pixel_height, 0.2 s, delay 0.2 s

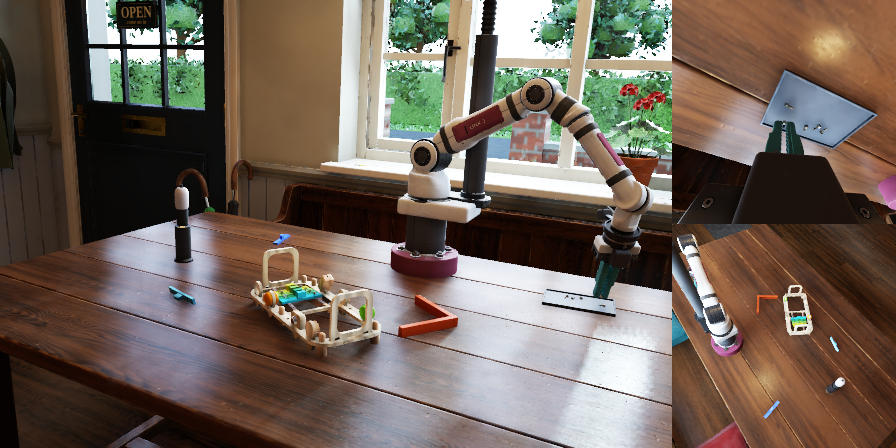R 600 443 1220, 2 94 34, -100 0 6, 6. Camera 471, 1 24 97, 100 -3 0

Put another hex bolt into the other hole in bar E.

R599292026501527500497
